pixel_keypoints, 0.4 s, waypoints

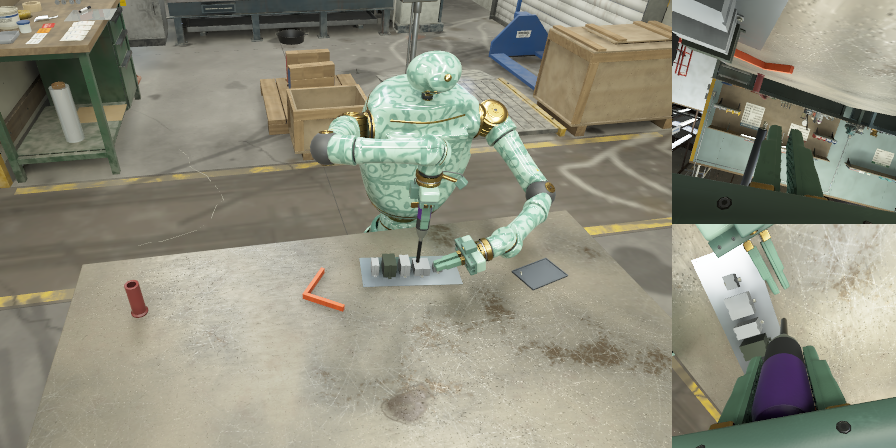R 238 -11 1394, -1 81 59, -2 59 -81, 37. L 299 120 1482, -95 31 -3, 24 65 -72, 7. Base. Camera 1090, 1 -80 -59

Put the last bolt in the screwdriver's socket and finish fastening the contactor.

R565444542562492534559503546 L650530503616566513610550508 B500500500
